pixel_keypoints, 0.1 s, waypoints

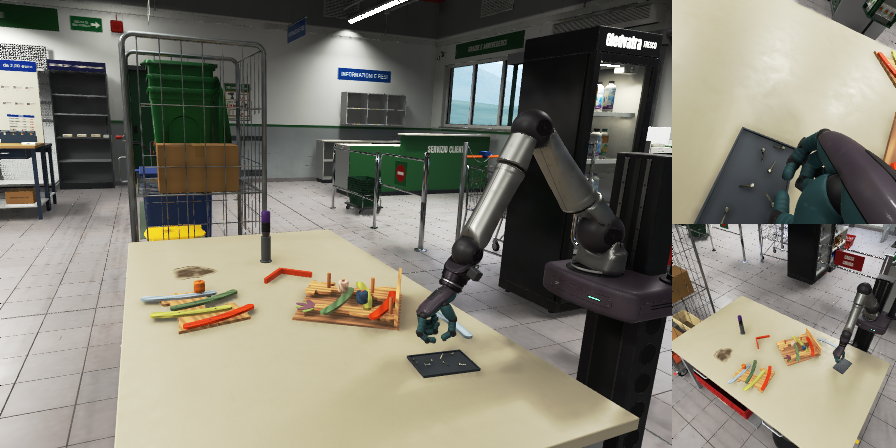R 254 293 1150, 17 98 4, -98 18 -9, 5, tips 18 33 107, 19 61 108, 6 44 74, -10 40 66, -21 39 60. Base. Camera 573, 3 -98 -22

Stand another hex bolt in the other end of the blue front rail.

R601616482609685495597688488t500500500i500500500m500500500r500500500l500500500 B500500500
